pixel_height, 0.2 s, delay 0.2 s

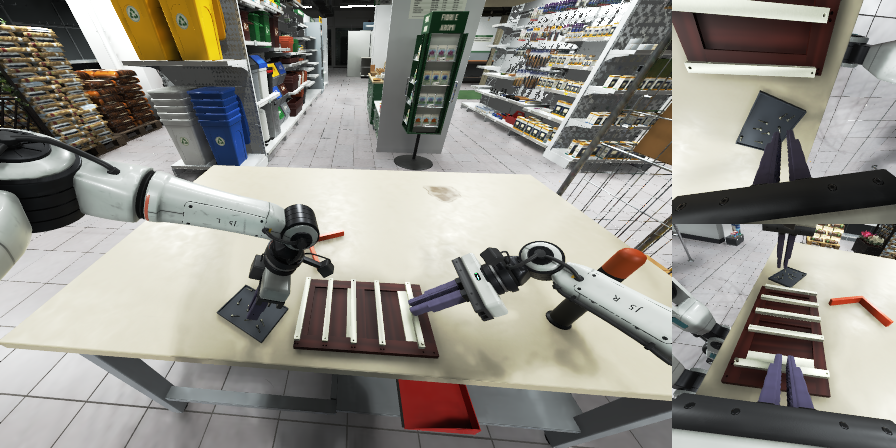R 190 482 301, -75 66 5, 6 0 100, 9. L -183 464 280, -47 88 -6, 13 0 -99, 11. Base. Head 4 38. Camera 520, 0 61 79, 100 0 0

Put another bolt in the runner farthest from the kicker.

R415307034499500499501 L246312038498500511500 B500500500
